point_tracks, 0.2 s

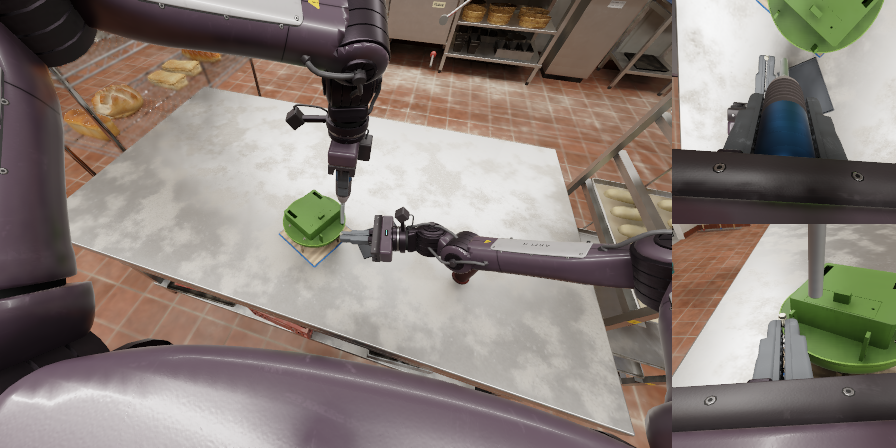R 24 33 647, -96 -2 27, 18 -81 56, 2. L 18 -86 523, 0 57 82, 17 -81 56, 34. Base. Head 10 55. Camera 690, 0 -57 -82
0: (391.6, 237.5, 0.614)
1: (343.6, 239.4, 0.641)
2: (344.9, 232.5, 0.653)
10: (345.8, 132.4, 0.425)
11: (345.4, 173.2, 0.539)
12: (341.6, 191.6, 0.508)
base: (0.000, 0.000, 0.000)
head: (0.174, 0.959)

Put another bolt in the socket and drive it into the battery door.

0: (391.6, 237.5, 0.614)
1: (343.6, 239.2, 0.641)
2: (344.8, 232.7, 0.652)
10: (345.6, 138.1, 0.419)
11: (344.1, 183.8, 0.523)
12: (342.7, 190.8, 0.512)
head: (0.172, 0.959)
